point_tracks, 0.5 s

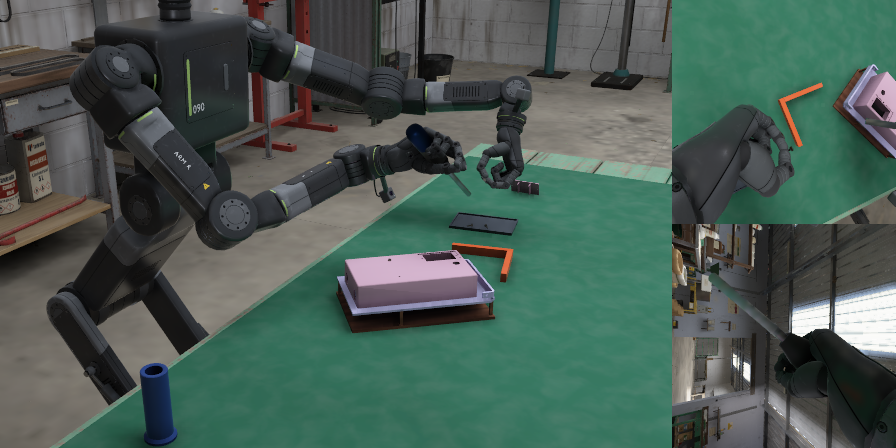R 225 -105 1528, 56 39 -73, 70 -69 17, 0, tips 16 49 122, 23 58 124, 6 52 124, -10 38 75, -22 36 73. L 323 -91 1785, -77 63 -8, -64 -76 12, 0, tips 18 -39 107, 19 -51 108, 6 -45 63, -10 -43 56, -22 -41 51. Base. Camera 719, -1 -93 -37
0: (414.0, 146.4, 1.615)
1: (450.9, 170.5, 1.526)
2: (458.1, 163.3, 1.529)
3: (0.016, 0.049, 0.122)
4: (0.023, 0.058, 0.124)
5: (0.006, 0.052, 0.124)
6: (-0.010, 0.038, 0.075)
7: (-0.022, 0.036, 0.073)
10: (523.0, 147.5, 1.795)
11: (479.0, 178.2, 1.786)
12: (485.0, 185.1, 1.784)
13: (0.018, -0.039, 0.107)
14: (0.019, -0.051, 0.108)
15: (0.006, -0.045, 0.063)
16: (-0.010, -0.043, 0.056)
17: (-0.022, -0.041, 0.051)
base: (0.000, 0.000, 0.000)

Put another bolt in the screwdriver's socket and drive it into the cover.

0: (414.0, 145.6, 1.614)
1: (450.8, 170.2, 1.526)
2: (458.1, 162.8, 1.529)
3: (0.016, 0.058, 0.118)
4: (0.022, 0.054, 0.123)
5: (0.005, 0.047, 0.122)
6: (-0.010, 0.040, 0.066)
7: (-0.021, 0.039, 0.060)
10: (525.0, 150.1, 1.740)
11: (484.8, 185.0, 1.717)
12: (491.9, 188.7, 1.703)
13: (0.019, -0.054, 0.097)
14: (0.022, -0.038, 0.098)
15: (0.006, -0.045, 0.064)
17: (-0.021, -0.041, 0.051)
